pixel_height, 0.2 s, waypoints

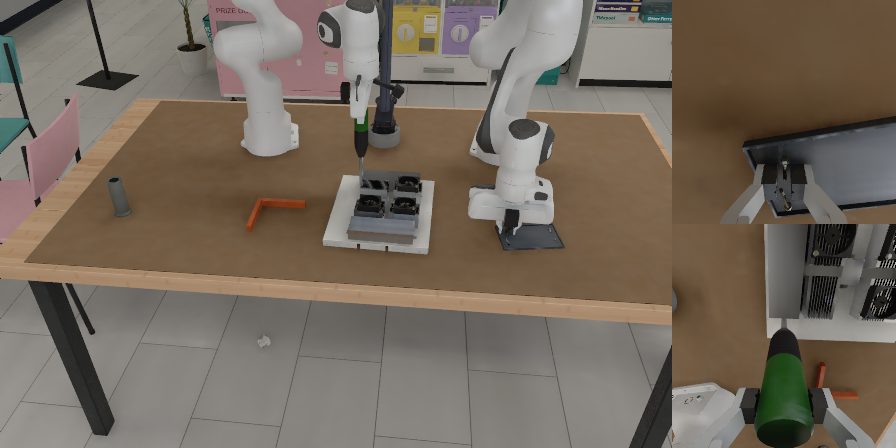R 46 707 1463, 1 100 1, -14 1 -99, 37. L 401 923 1237, 0 100 0, 98 0 -18, 10. Camera 939, -2 59 81, 100 3 0

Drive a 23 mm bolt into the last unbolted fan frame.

R360114229499500501463 L506228016500500500497
